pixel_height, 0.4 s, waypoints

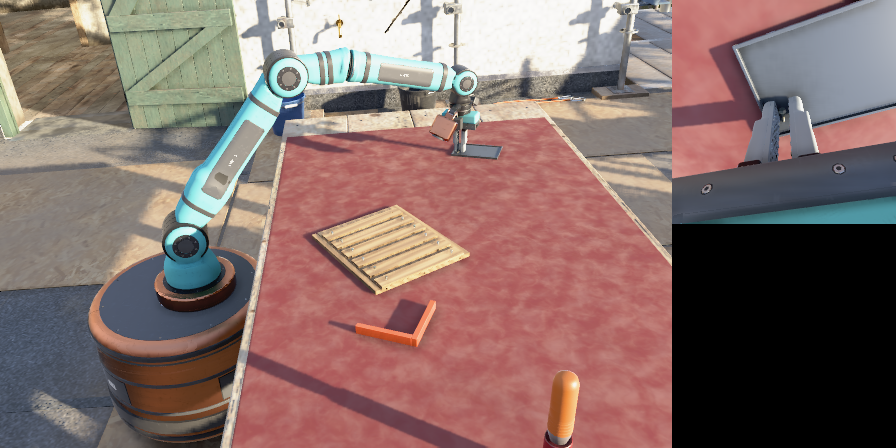R 340 814 1880, 0 100 -1, 89 0 -46, 11. Base. Camera 832, -4 49 87, 100 8 0

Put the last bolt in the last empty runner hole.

R459147016 B500500500
